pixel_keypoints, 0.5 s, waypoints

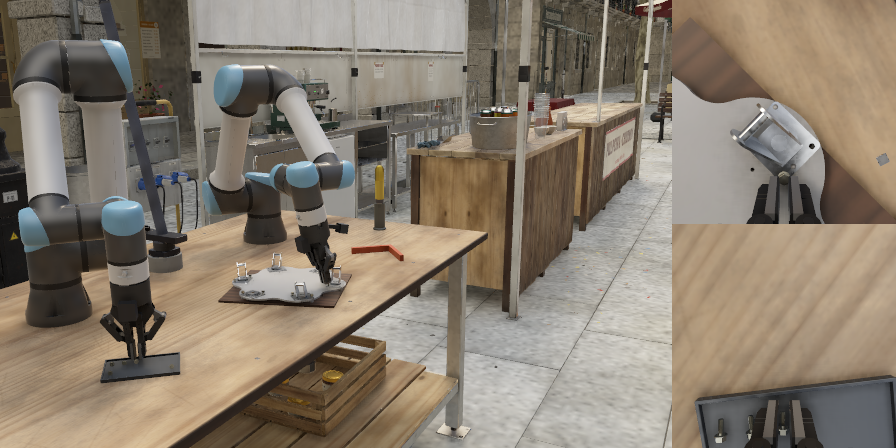R -402 248 1362, 0 95 31, 99 -3 10, 8. L -30 129 1757, 19 92 34, 56 18 -81, 6. Camera 576, -2 -97 -23

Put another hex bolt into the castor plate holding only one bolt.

R295603496292685496309684496 L478512500489575502486573499
